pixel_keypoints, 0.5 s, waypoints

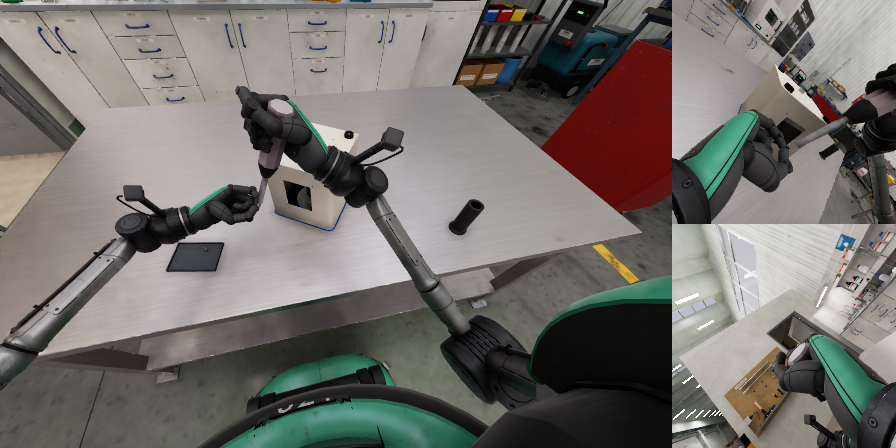R -133 -135 280, -80 15 -58, -32 -92 21, 0, tips 36 65 102, 20 36 70, 5 35 71, -9 30 68, -21 28 67. L -160 -33 486, 97 21 8, -13 80 -59, 0, tips 18 -41 105, 19 -54 107, 7 -45 63, -10 -43 56, -22 -42 51. Base. Camera 509, 3 -59 -81

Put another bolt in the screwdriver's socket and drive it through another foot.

R476351495396347497392328497t498507496i501506482m499507485r499510480l498512479 L366465474425479496426469494t501496498i501504498m500500501r499500500l500500500 B500501500
